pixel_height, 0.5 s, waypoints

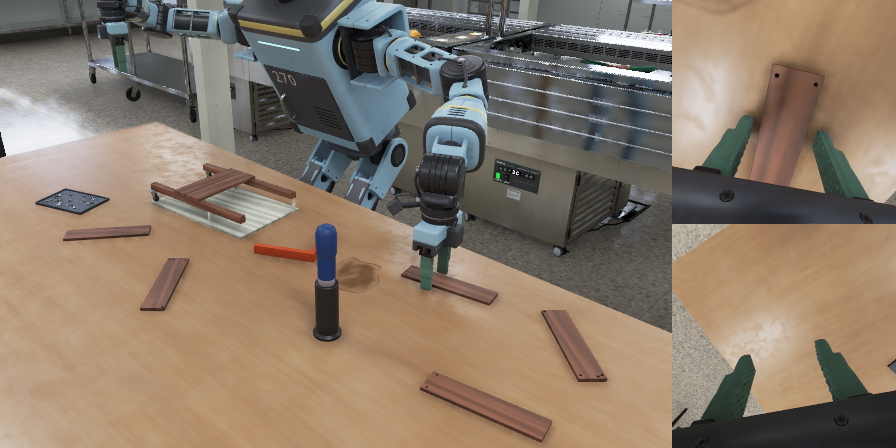R -619 366 1777, 0 100 -1, 49 0 -87, 60. L 186 607 1007, 1 100 0, 56 -1 83, 60. Base. Camera 619, 0 44 90, 100 0 0

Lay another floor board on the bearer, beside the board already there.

L433273014500500500500
